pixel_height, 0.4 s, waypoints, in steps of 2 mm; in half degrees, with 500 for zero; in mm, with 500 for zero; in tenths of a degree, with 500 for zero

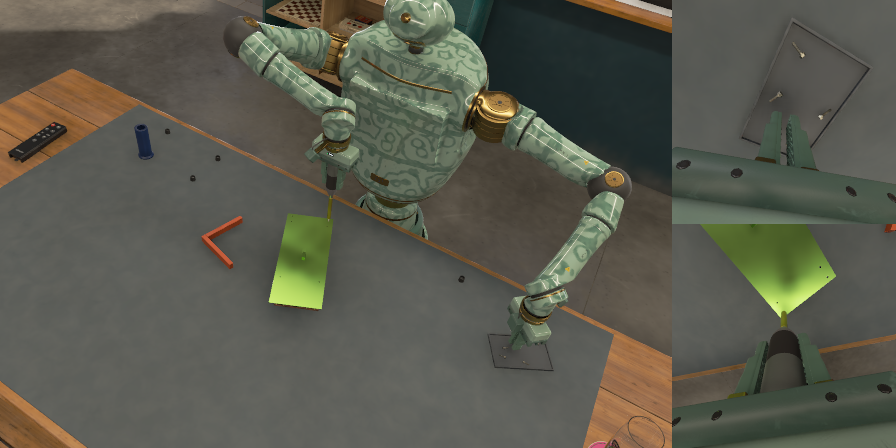R 81 952 1082, 2 100 1, -86 1 52, 33. L 557 1141 742, 0 100 -1, 22 -1 -97, 8. Base. Camera 1930, 7 71 70, 100 -9 0

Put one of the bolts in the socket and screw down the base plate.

R331181488500500500490 L515342394500500500501 B500500500
